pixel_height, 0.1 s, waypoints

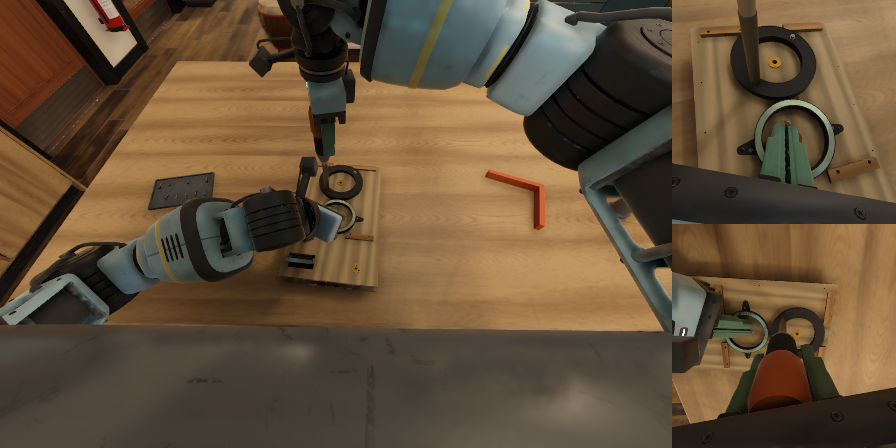R -16 293 355, 2 100 2, -17 -1 99, 37. L -13 427 285, 33 75 57, 86 0 -50, 2. Base. Camera 476, 0 86 51, 100 0 0

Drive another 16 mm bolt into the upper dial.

R329139184498501502490 L329214037498500502498 B500500500
